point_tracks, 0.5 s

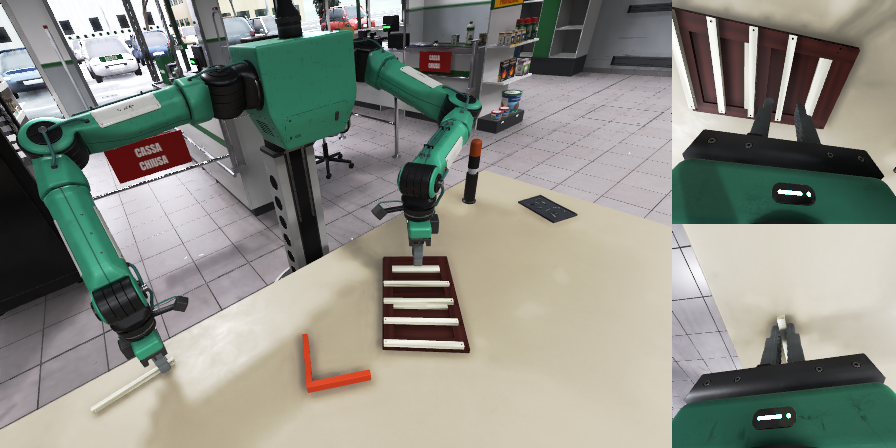R -393 318 743, 10 83 56, 64 38 -67, 9. L 201 79 811, 11 83 55, 12 -56 82, 30. Base. Camera 643, -11 -83 -55
0: (139.3, 328.9, 0.676)
1: (160.4, 358.8, 0.752)
2: (163.9, 367.2, 0.733)
10: (417.3, 214.2, 0.745)
11: (415.2, 248.6, 0.832)
12: (417.0, 261.6, 0.791)
base: (0.000, 0.000, 0.000)

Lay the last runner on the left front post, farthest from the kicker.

0: (139.7, 304.6, 0.652)
1: (165.5, 337.8, 0.728)
2: (169.0, 342.7, 0.715)
10: (417.2, 214.1, 0.746)
11: (415.2, 248.6, 0.832)
12: (416.9, 261.6, 0.791)
